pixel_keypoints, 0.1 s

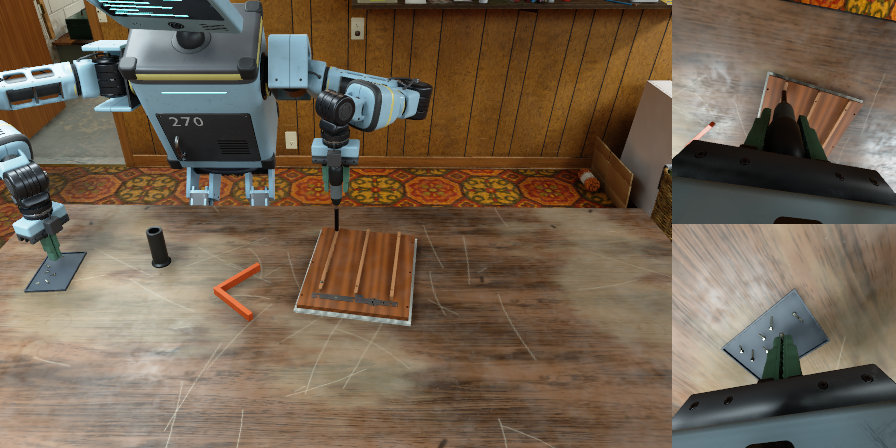R -699 75 1293, 1 83 56, 37 -52 77, 2. L 1 -95 1313, 1 83 56, 99 5 -9, 36. Base. Camera 1587, 0 -83 -56

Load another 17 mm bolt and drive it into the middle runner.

R203482499217545502221541497 L499376497503441500495441497 B500500500
